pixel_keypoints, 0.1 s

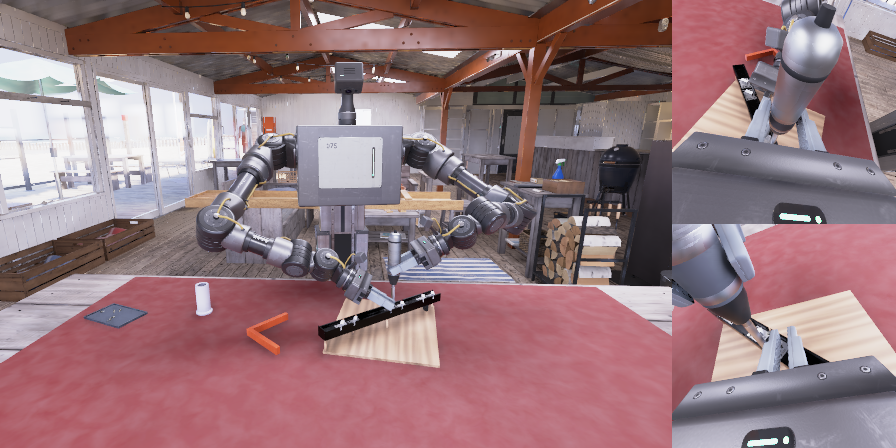R 146 218 1007, 86 50 -8, -23 24 -94, 11. L 158 120 1013, -88 47 10, -2 -24 97, 35. Base. Camera 527, 0 -97 -24

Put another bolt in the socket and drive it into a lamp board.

R514586500553616501551624501 L595533499555561483557565516 B500500500
